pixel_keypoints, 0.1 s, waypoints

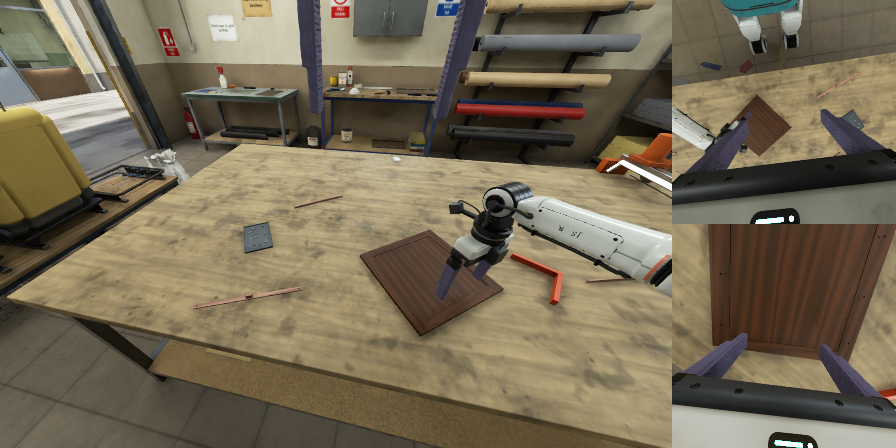R 327 157 590, 0 79 62, 90 -26 34, 128. L 46 -137 252, 0 78 62, -98 -12 15, 128. Base. Camera 1320, 0 -78 -62

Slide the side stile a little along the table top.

R638544514599606515639576514 L557105499 B500500500
